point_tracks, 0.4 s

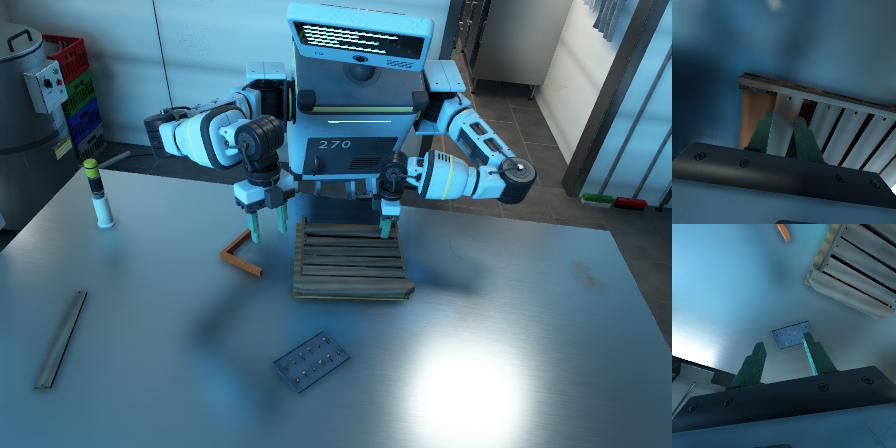R -139 15 1035, 1 84 54, 80 -33 51, 52. L 138 16 1425, -8 78 62, 3 62 -78, 30. Base. Camera 937, 7 -78 -63
0: (263.0, 178.8, 0.971)
1: (253.0, 236.2, 1.017)
2: (283.0, 224.4, 1.053)
10: (389.2, 194.2, 1.351)
11: (384.2, 234.0, 1.405)
12: (382.3, 223.0, 1.445)
base: (0.000, 0.000, 0.000)

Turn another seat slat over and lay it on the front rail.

0: (263.0, 179.0, 0.970)
1: (253.0, 236.4, 1.016)
2: (283.0, 224.6, 1.053)
10: (388.7, 195.6, 1.352)
11: (384.2, 236.9, 1.402)
12: (381.9, 222.4, 1.453)
